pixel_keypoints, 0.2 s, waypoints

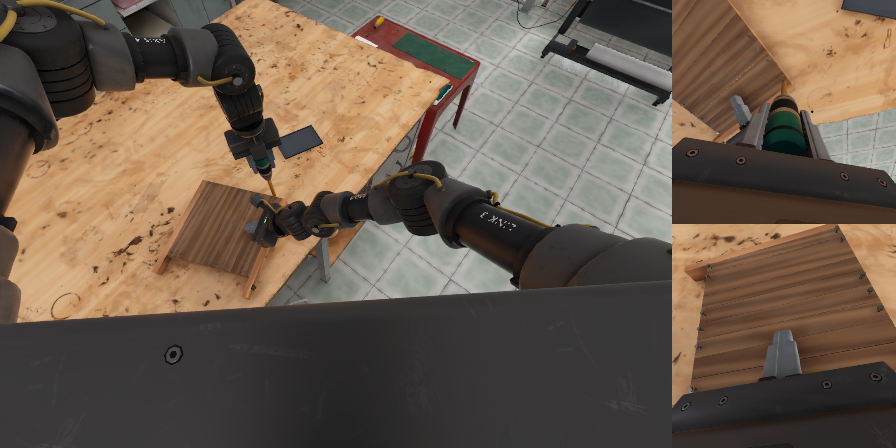R -246 12 824, -75 10 65, 26 -87 43, 0. L -185 -149 734, 1 44 90, 92 -36 17, 35. Base. Camera 794, 0 -44 -90

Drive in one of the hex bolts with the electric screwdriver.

R440500508413511509416502509 L415363509435410506420418509 B500500500
